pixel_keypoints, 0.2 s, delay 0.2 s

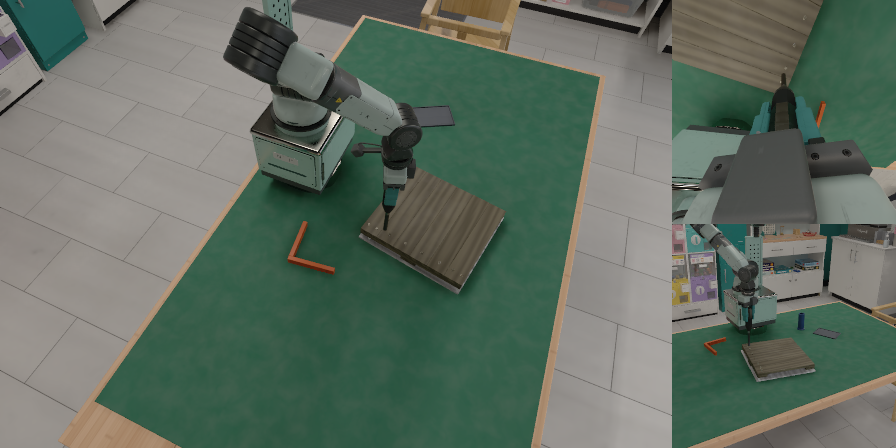R 133 -74 1126, 0 56 83, -7 83 -56, 34. Camera 1108, 0 -56 -83

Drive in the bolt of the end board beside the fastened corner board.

R563410499558449497558470502
